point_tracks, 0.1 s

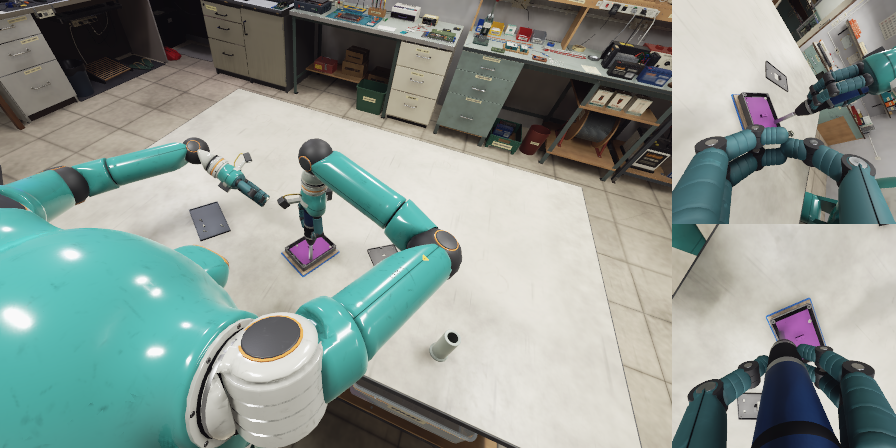R -65 13 793, -10 64 76, -38 -73 57, 27, tips 0 -22 144, 12 21 146, -12 21 146. L -196 -61 851, 80 59 13, 13 4 -99, 0, tips 0 5 128, 12 -4 130, -12 -4 130. Base. Camera 1530, 8 -66 -74
0: (312.4, 195.4, 0.702)
1: (313.3, 234.5, 0.780)
2: (307.4, 221.4, 0.807)
3: (0.000, -0.022, 0.144)
4: (0.012, 0.021, 0.146)
5: (-0.012, 0.021, 0.146)
10: (230.0, 175.7, 0.835)
11: (265.4, 201.5, 0.841)
12: (266.1, 201.7, 0.861)
13: (0.000, 0.005, 0.128)
14: (0.012, -0.004, 0.130)
15: (-0.012, -0.004, 0.130)
base: (0.000, 0.000, 0.000)

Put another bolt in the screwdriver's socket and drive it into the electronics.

0: (312.6, 196.7, 0.705)
1: (312.4, 233.5, 0.786)
2: (308.4, 224.5, 0.805)
3: (0.000, 0.008, 0.130)
4: (0.012, -0.003, 0.137)
5: (-0.012, -0.004, 0.135)
10: (230.0, 175.6, 0.835)
11: (265.4, 201.4, 0.841)
12: (266.1, 201.6, 0.861)
13: (0.000, 0.004, 0.127)
14: (0.012, -0.003, 0.129)
15: (-0.012, -0.002, 0.129)
